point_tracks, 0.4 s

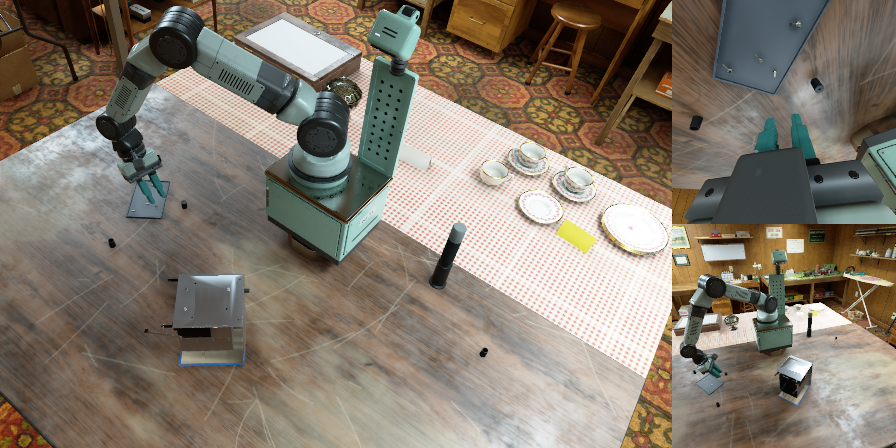R -487 -77 1493, 26 79 55, 76 -52 39, 22. Camera 1198, 10 -66 -75
0: (134.6, 156.6, 1.427)
1: (148.1, 198.6, 1.485)
2: (161.8, 190.8, 1.502)

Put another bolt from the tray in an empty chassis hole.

0: (140.7, 145.3, 1.493)
1: (145.5, 184.8, 1.558)
2: (159.8, 179.7, 1.575)
